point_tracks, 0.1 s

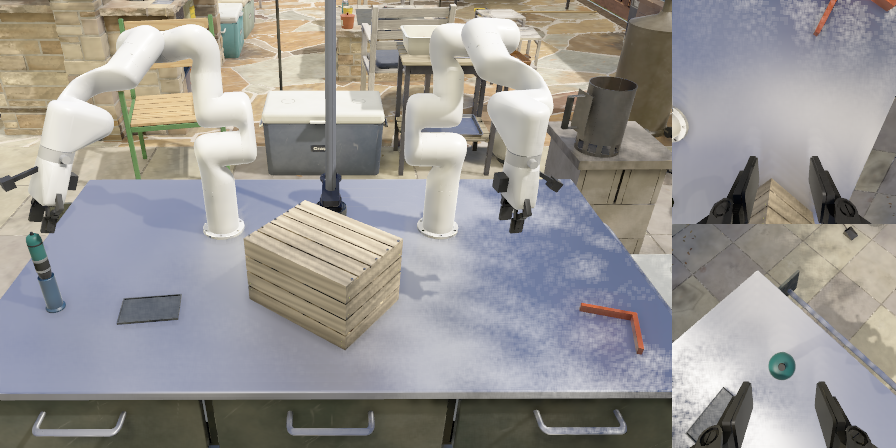R -693 -12 1380, -31 92 22, -71 -38 60, 62. L 417 -15 1389, 0 85 53, 18 52 -83, 50. Camera 976, 0 -85 -53
0: (51.9, 170.1, 1.353)
1: (48.9, 224.7, 1.356)
2: (34.8, 211.7, 1.405)
10: (519.2, 171.8, 1.325)
11: (517.0, 224.7, 1.359)
12: (504.3, 209.4, 1.418)

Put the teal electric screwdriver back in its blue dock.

done
